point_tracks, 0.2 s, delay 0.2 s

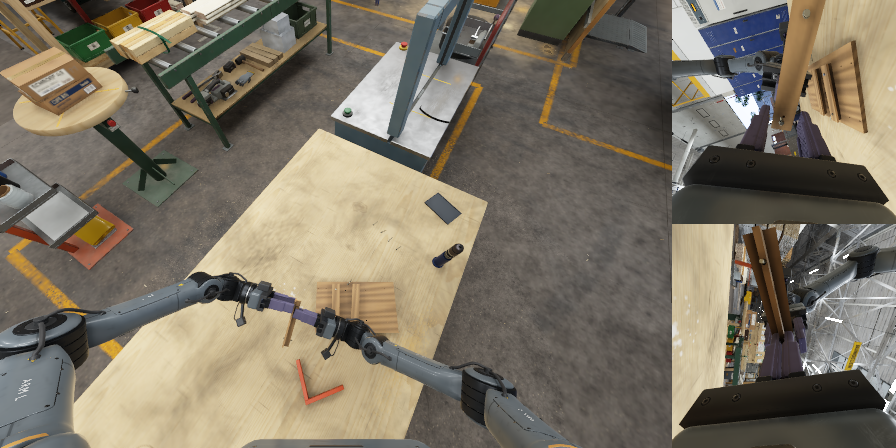R -123 288 723, -93 -37 -6, 6 3 -100, 5. L -146 260 722, 95 29 7, -7 -3 100, 40. Base. Head 0 64. Camera 931, 0 -44 -90
0: (331.3, 324.7, 0.731)
1: (297.2, 310.5, 0.736)
2: (296.3, 313.7, 0.711)
10: (253.1, 293.8, 0.713)
11: (290.8, 300.3, 0.752)
12: (288.3, 307.5, 0.692)
base: (0.000, 0.000, 0.000)
head: (0.002, 1.118)

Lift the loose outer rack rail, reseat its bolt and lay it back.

0: (331.2, 324.6, 0.731)
1: (297.1, 310.7, 0.733)
2: (296.4, 313.4, 0.713)
10: (253.8, 293.8, 0.713)
11: (290.7, 302.6, 0.732)
12: (289.9, 305.0, 0.712)
head: (0.004, 1.118)
